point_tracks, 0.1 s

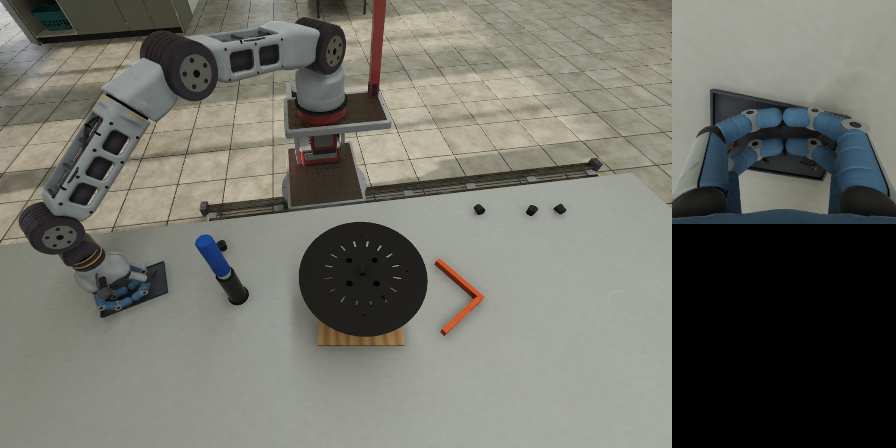R -490 174 734, 8 67 74, -79 50 -37, 0, tips 18 -9 129, 18 7 129, -18 9 130, -18 -9 129. Base. Camera 672, -3 -62 -78
0: (99.2, 267.3, 0.645)
1: (135.9, 292.7, 0.737)
2: (127.3, 297.5, 0.730)
3: (0.018, -0.009, 0.129)
4: (0.018, 0.007, 0.129)
5: (-0.018, 0.009, 0.130)
6: (-0.018, -0.009, 0.129)
base: (0.000, 0.000, 0.000)

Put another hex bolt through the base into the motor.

0: (97.7, 266.1, 0.641)
1: (134.9, 291.7, 0.733)
2: (126.1, 296.7, 0.726)
5: (-0.018, 0.008, 0.128)
6: (-0.018, -0.007, 0.128)
